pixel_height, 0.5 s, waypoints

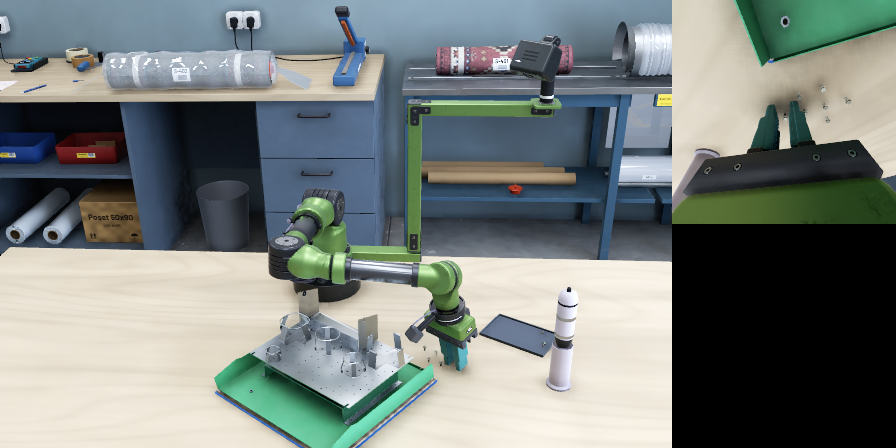R 212 890 1218, 16 98 14, -68 1 73, 18. Camera 907, -2 42 91, 100 4 0

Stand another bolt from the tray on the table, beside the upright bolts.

R455359018500500500497
